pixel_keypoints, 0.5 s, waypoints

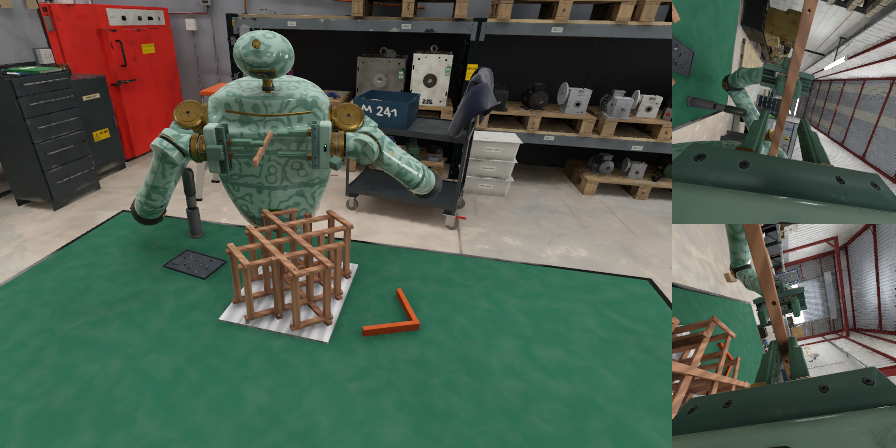R -184 -180 927, 100 1 1, 1 -88 -47, 13. L -133 -197 959, -100 -1 -2, 2 -88 -47, 40. Base. Camera 628, 2 -88 -47

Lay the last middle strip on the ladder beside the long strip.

R373386500423393497422380504 L481381494431362495433398495 B500500500
